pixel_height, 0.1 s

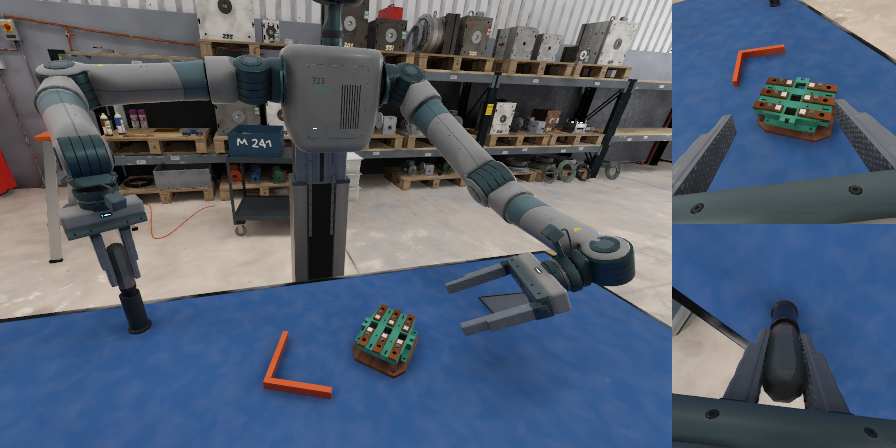R -441 403 538, 0 100 0, -70 0 -71, 31. L 262 402 472, -86 50 8, 10 1 99, 110. Base. Camera 551, 2 44 90, 100 -4 0

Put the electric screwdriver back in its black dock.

R124276143500500500490 L459305148 B500500500
